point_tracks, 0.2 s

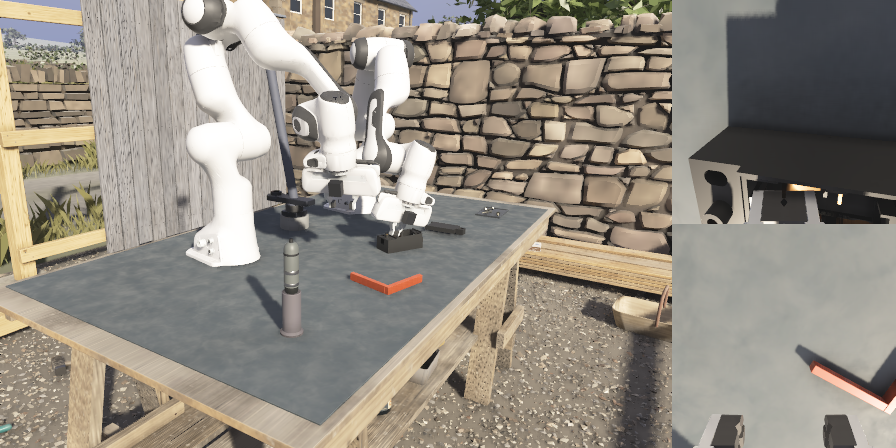R 17 -53 1317, 7 87 49, 95 9 -29, 40. L 183 24 1576, -29 92 26, 85 12 52, 0. Camera 490, 2 -96 -27
0: (338.3, 159.6, 1.259)
1: (330.4, 201.8, 1.326)
2: (352.5, 203.6, 1.309)
10: (406.7, 194.6, 1.544)
11: (396.4, 231.1, 1.581)
12: (391.3, 230.3, 1.570)

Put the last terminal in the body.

0: (338.3, 159.7, 1.259)
1: (330.4, 201.8, 1.326)
2: (352.4, 203.6, 1.309)
10: (406.7, 195.2, 1.545)
11: (396.4, 231.6, 1.582)
12: (391.4, 230.8, 1.572)
